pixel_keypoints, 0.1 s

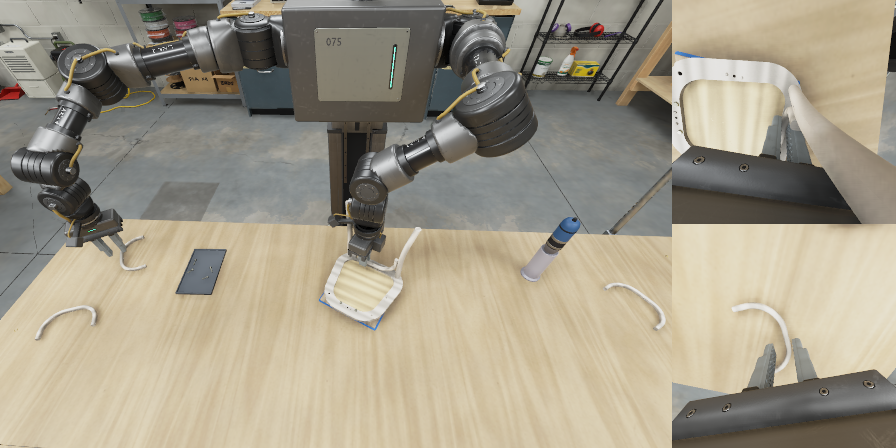R -619 71 856, 2 67 74, -90 34 -28, 24. L 78 96 825, 2 66 75, 50 -66 56, 9. Base. Camera 713, -2 -67 -74

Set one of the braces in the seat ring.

R254493500 L530510503529547500526556507 B500500500
